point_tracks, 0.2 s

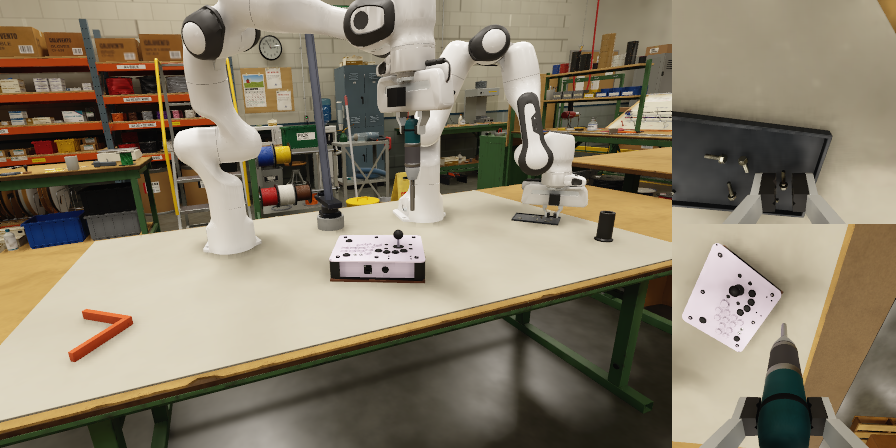R 161 -202 786, 6 96 28, 47 22 -85, 34. L 767 -35 1328, 5 95 29, 89 9 -44, 12. Camera 1172, -5 -96 -29
0: (411.5, 65.9, 0.752)
1: (403.3, 127.2, 0.809)
2: (419.8, 127.4, 0.763)
10: (554.7, 179.8, 1.293)
11: (555.8, 213.5, 1.321)
12: (545.6, 212.8, 1.335)

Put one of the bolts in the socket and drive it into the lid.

0: (411.5, 65.4, 0.752)
1: (408.3, 126.7, 0.794)
2: (414.5, 126.8, 0.777)
10: (554.6, 180.4, 1.294)
11: (555.7, 214.0, 1.322)
12: (545.5, 213.4, 1.336)
